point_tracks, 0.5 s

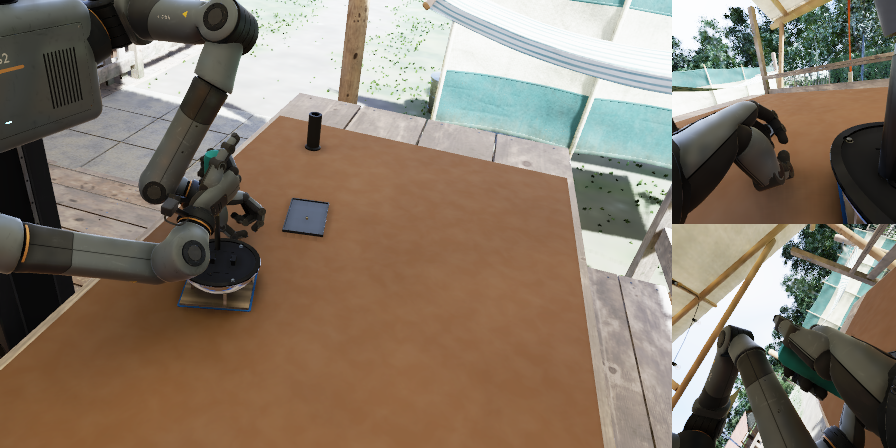R -241 -137 1001, -43 -78 46, 90 -31 32, 0, tips 71 93 78, 24 39 90, 6 27 75, -12 25 69. L -183 22 1175, 49 84 22, -81 53 -24, 2, tips 17 -33 108, 25 -59 109, 6 -44 75, -13 -40 67. Base. Camera 1478, 10 -83 -55
0: (226.2, 198.3, 0.946)
1: (199.0, 150.3, 0.998)
2: (209.5, 147.5, 1.004)
3: (0.071, 0.093, 0.078)
4: (0.024, 0.039, 0.090)
5: (0.006, 0.027, 0.075)
6: (-0.012, 0.025, 0.069)
10: (220.7, 185.6, 1.149)
11: (246.3, 235.8, 1.172)
12: (254.8, 230.4, 1.177)
13: (0.017, -0.033, 0.108)
14: (0.025, -0.059, 0.109)
15: (0.006, -0.044, 0.075)
16: (-0.013, -0.040, 0.067)
base: (0.000, 0.000, 0.000)

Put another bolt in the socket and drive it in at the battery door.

0: (228.1, 201.0, 0.949)
1: (198.5, 153.5, 0.998)
2: (208.9, 150.4, 1.005)
3: (0.066, 0.095, 0.079)
4: (0.024, 0.037, 0.082)
5: (0.006, 0.029, 0.068)
6: (-0.012, 0.027, 0.062)
10: (221.0, 185.9, 1.148)
11: (246.6, 236.1, 1.172)
12: (254.9, 230.8, 1.177)
